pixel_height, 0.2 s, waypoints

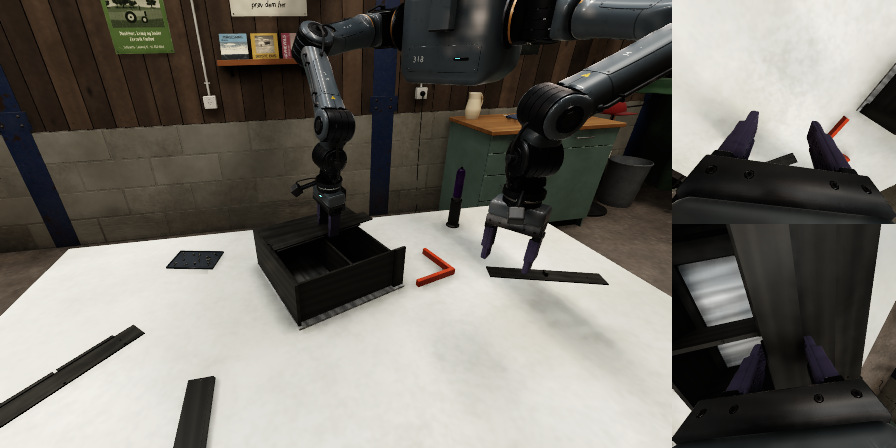R -31 433 817, -5 99 13, -49 -14 86, 53. L 337 374 554, -1 100 0, -73 0 69, 68. Base. Camera 581, -1 46 89, 100 2 0

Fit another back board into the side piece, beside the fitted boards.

R327226147500500500489 L505257207 B500500500
